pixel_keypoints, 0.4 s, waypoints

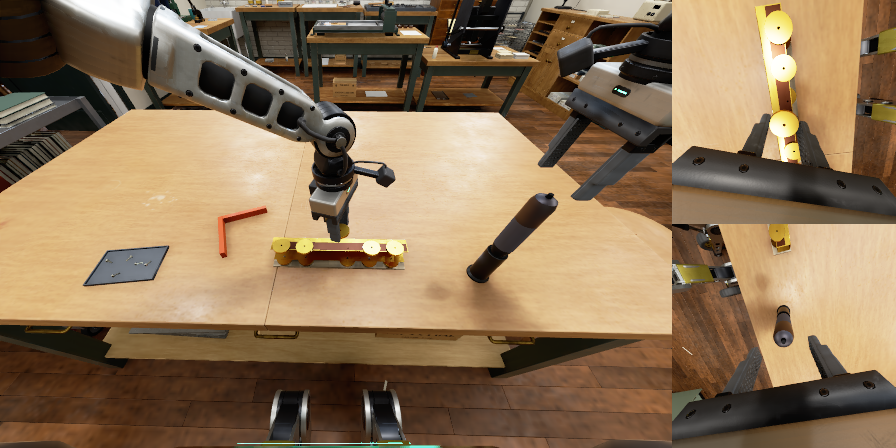R 329 -71 319, 0 67 75, 0 -75 67, 66. L 8 8 469, 8 67 73, -37 70 -60, 38. Base. Head 0 48. Camera 470, 0 -67 -74

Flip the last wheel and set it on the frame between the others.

R819280503752454502710400502 L504454553500522571504511522 B500500500 E501500
